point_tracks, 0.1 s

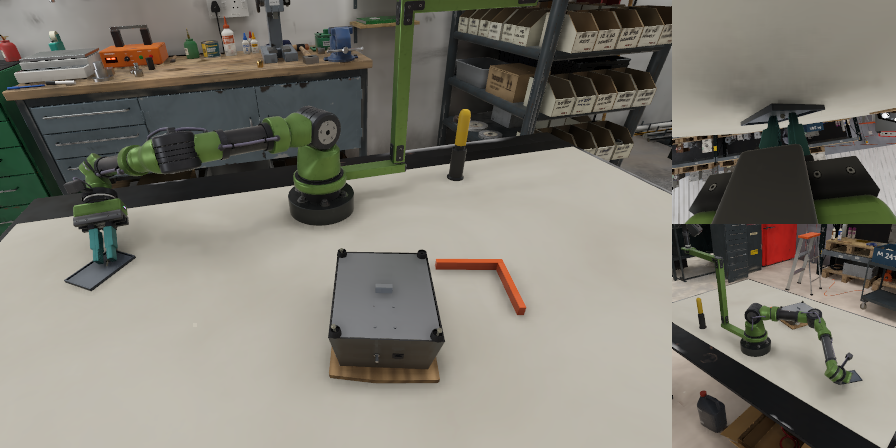R -502 70 801, 27 92 -30, 95 -20 24, 15. Camera 505, -4 -83 -56
0: (99.8, 205.5, 0.837)
1: (95.0, 257.0, 0.797)
2: (112.9, 253.5, 0.805)

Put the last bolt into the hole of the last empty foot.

0: (100.1, 205.8, 0.837)
1: (99.2, 256.6, 0.799)
2: (109.4, 254.5, 0.804)
